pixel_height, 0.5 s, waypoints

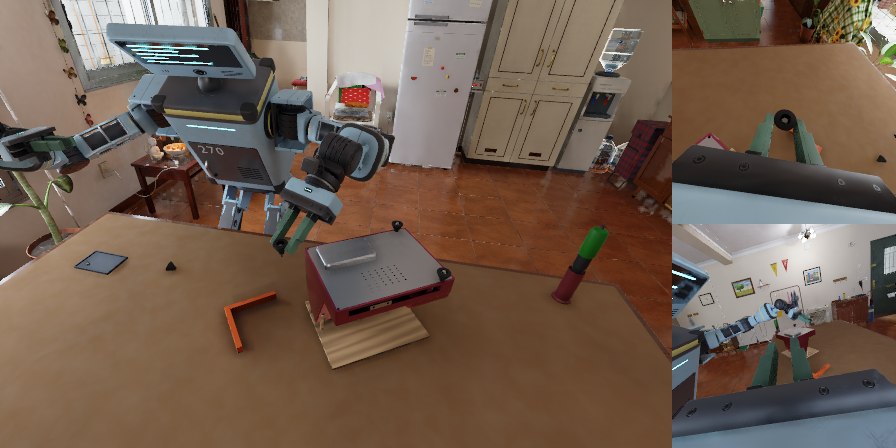R -611 275 718, 97 -10 -20, -20 1 -98, 18. L -85 368 488, -49 62 -62, -78 0 62, 28. Base. Camera 649, 2 55 83, 100 -3 0

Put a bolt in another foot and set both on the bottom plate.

R063143374 L330275246496473502473 B500500500
